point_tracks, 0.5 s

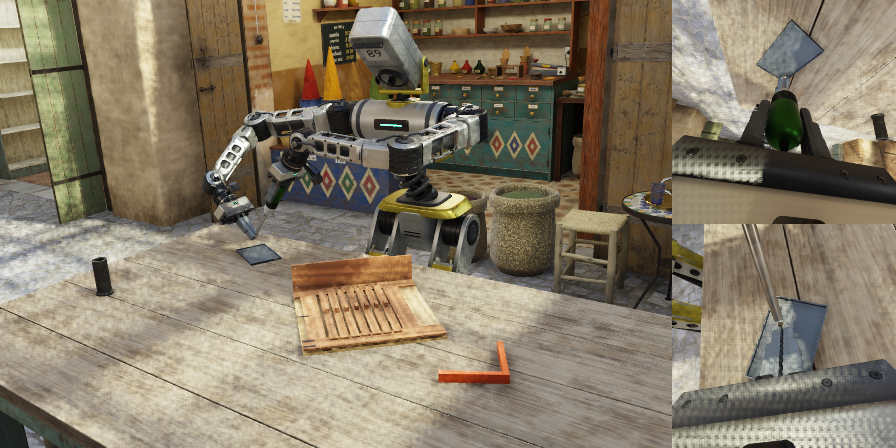R -252 33 1962, 61 77 -20, -60 28 -75, 2. L -173 -80 1860, -42 69 59, -60 27 -75, 36. Base. Camera 677, -6 -95 -30
0: (228.6, 203.6, 1.986)
1: (254.0, 232.8, 1.970)
2: (249.0, 234.9, 1.954)
10: (290.2, 163.8, 1.790)
11: (267.8, 197.5, 1.839)
12: (280.8, 192.8, 1.881)
base: (0.000, 0.000, 0.000)

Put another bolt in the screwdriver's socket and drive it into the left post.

0: (228.7, 203.6, 1.986)
1: (253.9, 232.9, 1.969)
2: (249.2, 234.8, 1.954)
10: (289.7, 165.5, 1.791)
11: (268.4, 198.7, 1.844)
12: (279.1, 194.8, 1.879)
